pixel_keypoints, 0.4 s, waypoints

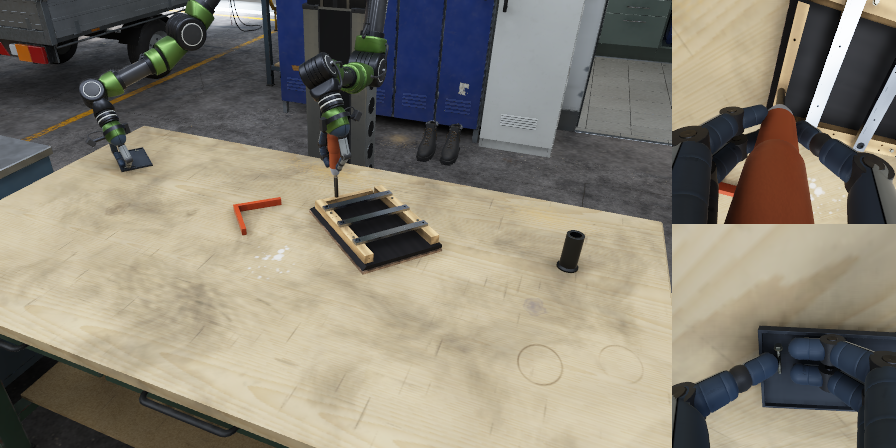R -654 -181 1724, 14 81 57, -59 -40 71, 8, tips 0 -13 130, 12 12 130, -12 11 131. L -1 -157 1426, 1 84 54, 56 44 -70, 19, tips 0 15 144, 12 -22 146, -12 -19 146. Base. Camera 764, 0 -85 -53

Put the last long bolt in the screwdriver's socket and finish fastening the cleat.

R279364501294416503292414499t500501500i500499500m500499500 L498351506502417510496413502t500480491i500518494m500516494 B500500500
